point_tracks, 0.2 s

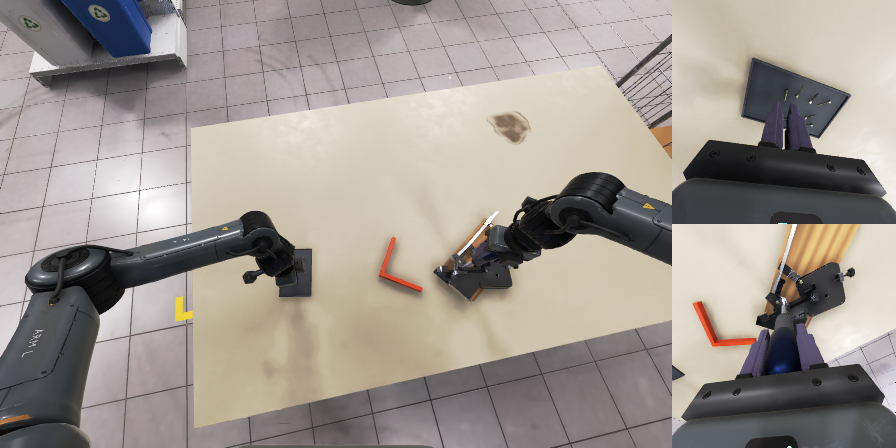R 382 76 693, 1 36 93, 97 24 -10, 35. L -127 148 814, 5 36 93, -18 -92 36, 10. Base. Head 0 69. Camera 857, 0 -36 -93
0: (517.1, 239.0, 0.581)
1: (476.8, 250.9, 0.696)
2: (499.3, 256.4, 0.691)
10: (282.6, 264.8, 0.702)
11: (291.2, 268.6, 0.820)
12: (292.5, 278.6, 0.809)
base: (0.000, 0.000, 0.000)
head: (0.001, 1.201)

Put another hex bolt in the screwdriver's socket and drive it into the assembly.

0: (516.2, 240.0, 0.584)
1: (483.4, 253.2, 0.697)
2: (491.5, 255.2, 0.695)
10: (282.5, 264.8, 0.702)
11: (291.1, 268.6, 0.820)
12: (292.3, 278.7, 0.809)
head: (0.002, 1.201)
